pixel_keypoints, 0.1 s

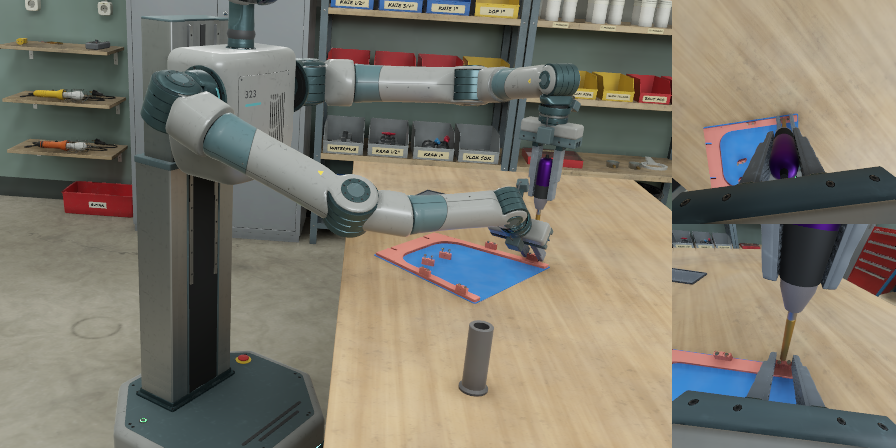R 467 68 1736, 43 40 81, 80 24 -54, 28. L 474 -72 1690, -5 94 34, 80 24 -55, 34. Base. Camera 632, 6 -94 -33

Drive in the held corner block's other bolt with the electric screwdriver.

R684513501691542496700545505 L715377496711455502703451491
